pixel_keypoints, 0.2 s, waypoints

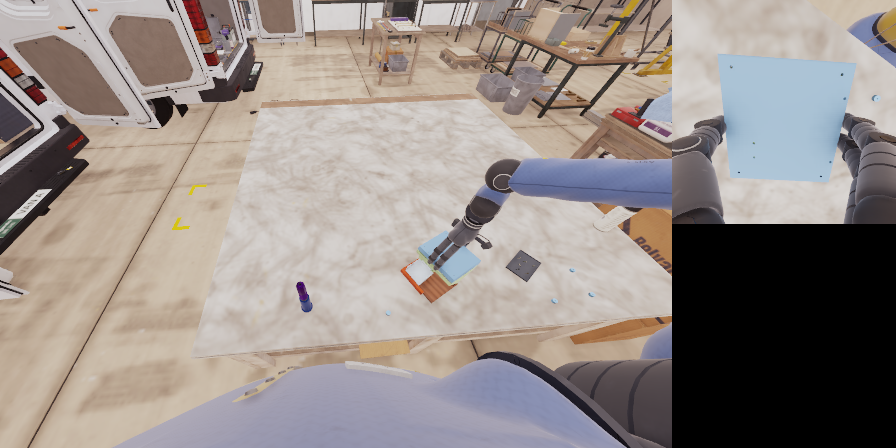R 433 110 852, 1 63 78, -85 41 -32, 144, tips 0 -85 177, 15 82 178, -15 82 179. Base. Head -4 51. Camera 946, -1 -62 -78

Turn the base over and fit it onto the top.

R625516508624530504598557511t500534505i500471505m500473504 B500500500
